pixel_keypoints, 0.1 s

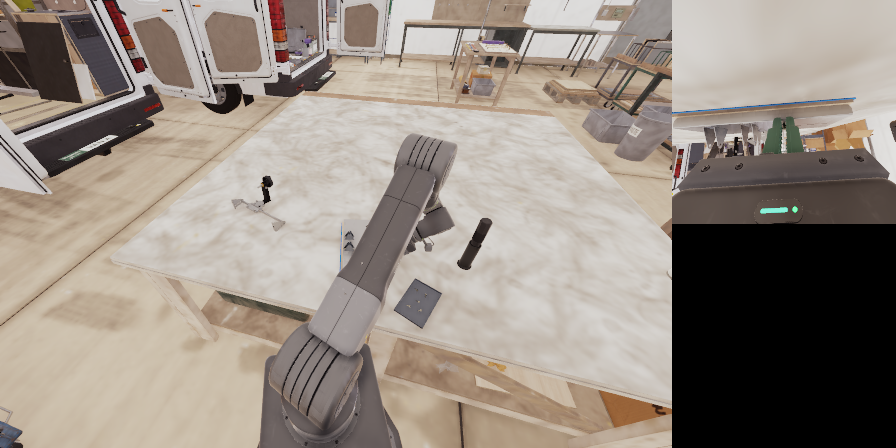R 164 89 934, -79 43 45, -4 68 -73, 6. Base. Camera 735, 0 -73 -68

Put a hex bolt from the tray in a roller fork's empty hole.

R573516499543530504544541495 B500500500
